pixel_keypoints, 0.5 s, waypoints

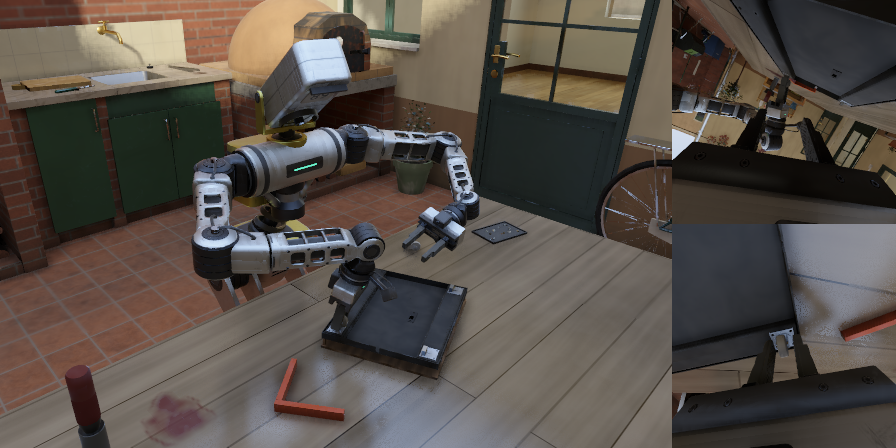R 8 209 1153, -25 83 50, -40 38 -83, 26. L 193 63 1279, -71 53 -47, 71 52 -47, 48. Base. Camera 748, 1 -90 -43

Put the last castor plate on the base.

R520544476510605477501620476 L609498500590549500568526500 B500500500
